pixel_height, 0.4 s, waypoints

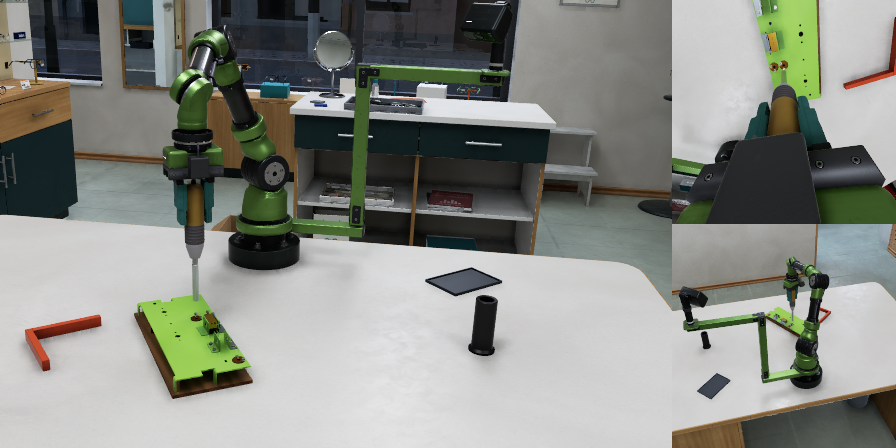R -235 385 1212, 0 100 0, -91 0 -42, 34. Camera 612, 1 31 95, 100 -4 0

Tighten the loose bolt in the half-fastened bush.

R193226207500500500466
